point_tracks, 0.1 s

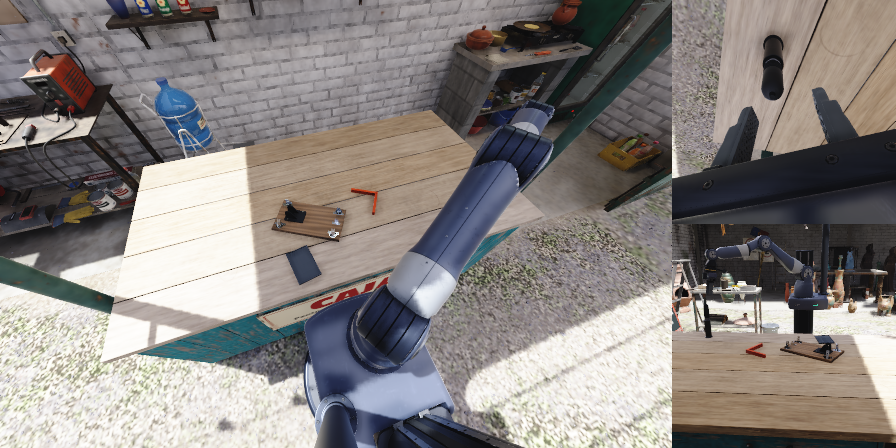R 545 -185 797, 9 46 88, -81 -49 34, 56. Base. Camera 1604, 0 -57 -82
0: (508.3, 145.1, 0.691)
1: (499.5, 175.3, 0.784)
2: (477.4, 166.6, 0.809)
base: (0.000, 0.000, 0.000)

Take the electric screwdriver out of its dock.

0: (508.1, 145.0, 0.690)
1: (499.4, 175.2, 0.784)
2: (477.3, 166.6, 0.809)
base: (0.000, -0.030, 0.000)
